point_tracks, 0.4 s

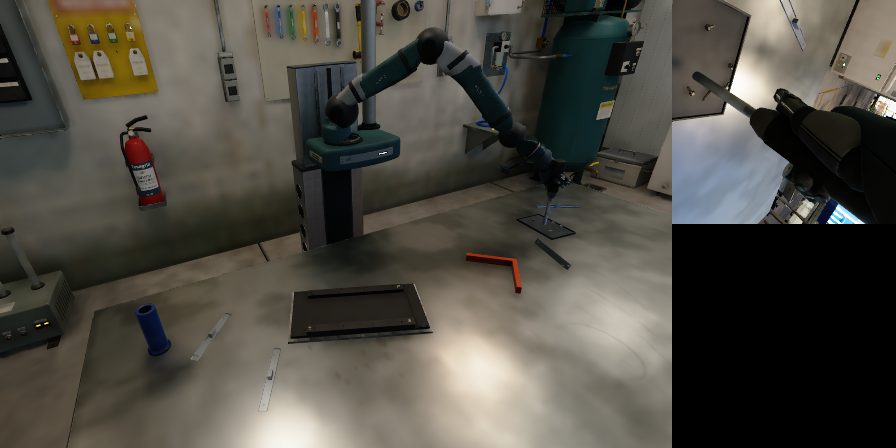R 695 -99 1069, 42 77 -48, 77 -1 64, 0, tips 67 96 78, 21 32 73, 5 34 71. Base. Camera 600, -5 -88 -47
0: (541.8, 161.4, 1.127)
1: (568.7, 189.2, 1.062)
2: (571.0, 189.5, 1.075)
3: (0.067, 0.096, 0.078)
4: (0.021, 0.032, 0.073)
5: (0.005, 0.034, 0.071)
base: (0.000, 0.000, 0.000)

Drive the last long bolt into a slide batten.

0: (542.9, 160.4, 1.130)
1: (569.7, 188.2, 1.067)
2: (572.0, 188.5, 1.080)
3: (0.064, 0.096, 0.079)
4: (0.021, 0.033, 0.067)
5: (0.005, 0.036, 0.064)
